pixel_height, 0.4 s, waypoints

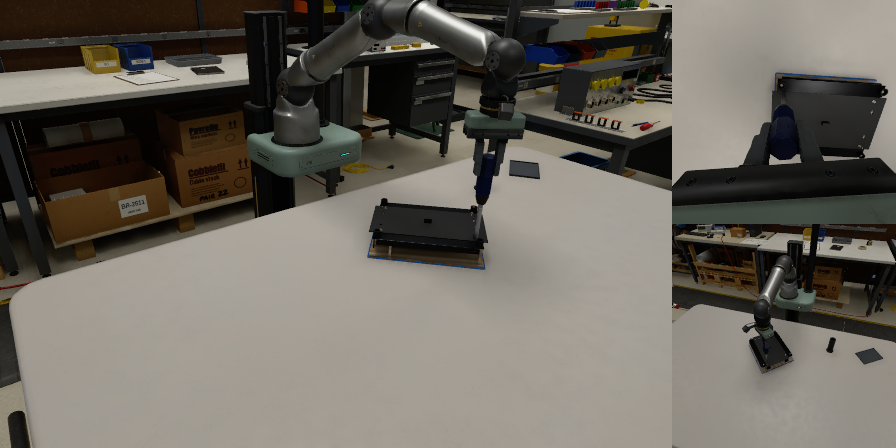R 324 357 954, 0 100 -1, -100 0 3, 29. Base. Camera 576, 0 46 89, 100 -1 0

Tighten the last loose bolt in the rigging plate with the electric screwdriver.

R486154242500500500472
